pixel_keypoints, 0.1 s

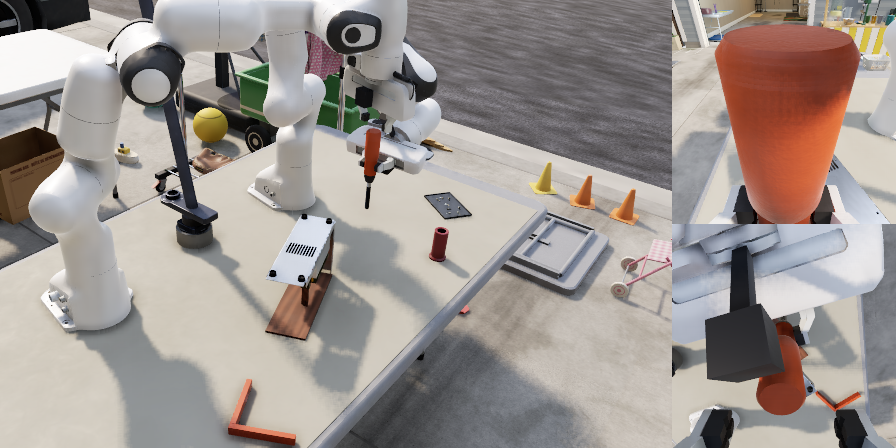R 89 -230 1418, -6 85 53, 62 44 -65, 60. L 83 -138 1479, -58 55 -61, -82 -35 46, 29. Camera 1012, 6 -85 -53

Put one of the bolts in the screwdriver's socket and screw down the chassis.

R544270502 L561374500530407495538412504
